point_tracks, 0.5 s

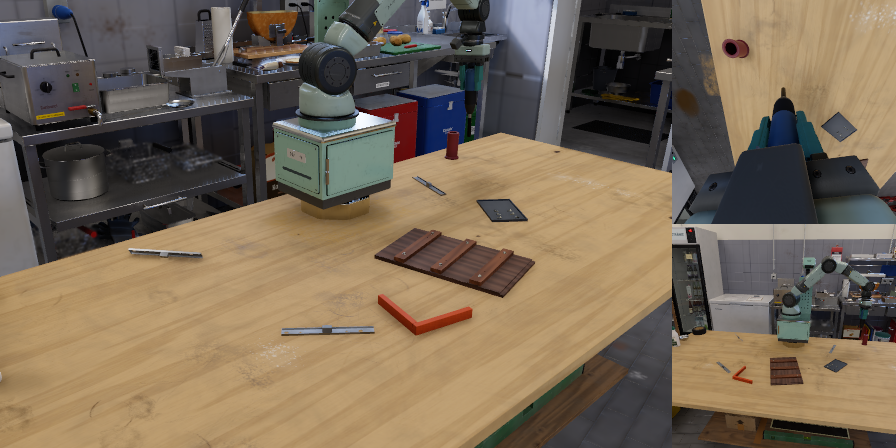R 412 -422 1925, 3 94 35, 83 17 -53, 35. Camera 647, 0 -92 -40
0: (471.3, 44.4, 1.884)
1: (461.2, 84.6, 1.940)
2: (478.2, 85.5, 1.911)

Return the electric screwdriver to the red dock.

0: (462.1, 40.9, 1.986)
1: (452.5, 79.0, 2.040)
2: (466.5, 79.9, 2.021)
